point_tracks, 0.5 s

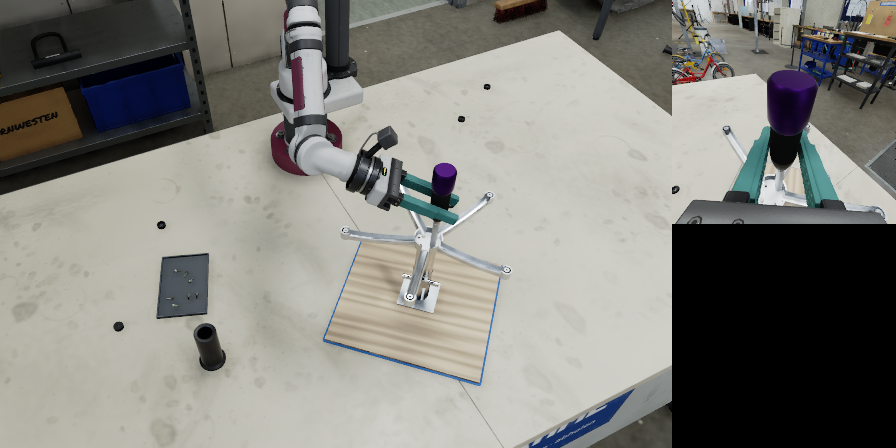R 186 -26 1007, 92 35 18, -16 75 -65, 31. Camera 1014, 0 -66 -75
0: (382.5, 180.4, 0.985)
1: (449.8, 196.0, 1.023)
2: (448.6, 218.9, 0.991)

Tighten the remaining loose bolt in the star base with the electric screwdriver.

0: (382.4, 182.0, 0.987)
1: (449.1, 204.4, 1.016)
2: (448.7, 213.5, 1.003)
